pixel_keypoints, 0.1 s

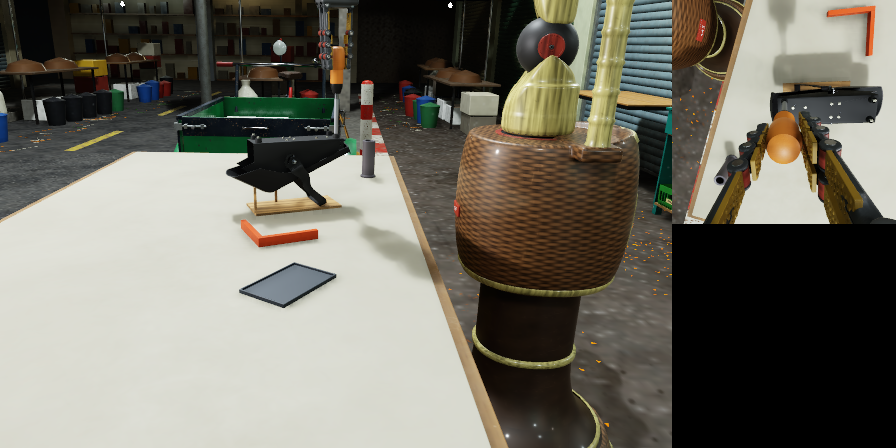R 3 -388 1309, 0 95 31, -92 12 -36, 36. Base. Camera 400, 1 -95 -31

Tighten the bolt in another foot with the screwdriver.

R497166497505248495489248499 B500500500
